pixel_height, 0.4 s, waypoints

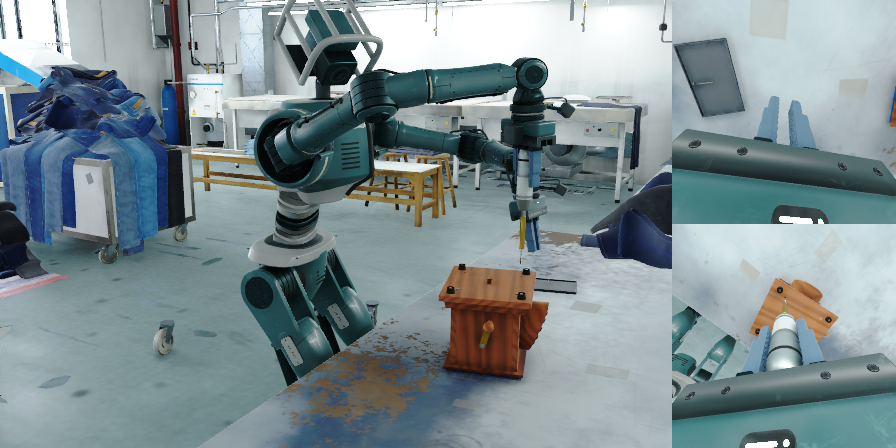R 379 256 1389, 4 100 2, 43 0 -90, 31. L 483 478 1681, 14 98 -17, -63 -4 -77, 14. Base. Camera 623, 0 24 97, 100 2 0

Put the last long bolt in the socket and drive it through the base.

R526178369500500500469 L537247130509431516497 B500500500
